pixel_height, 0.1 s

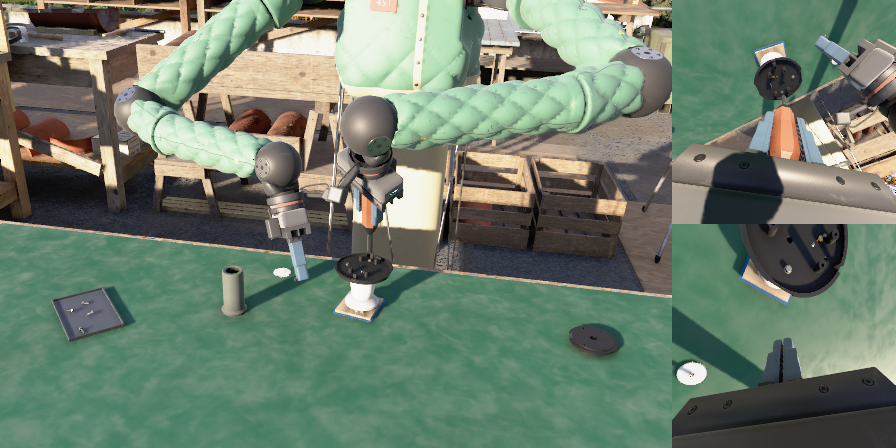R -48 601 1065, 23 90 -36, 25 -41 -88, 2. L 70 448 1019, 6 87 50, -65 -34 68, 29. Base. Camera 668, 1 42 91, 100 -3 0

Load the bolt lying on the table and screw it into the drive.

R301271071489487503499 L368209220500500500471 B500500500
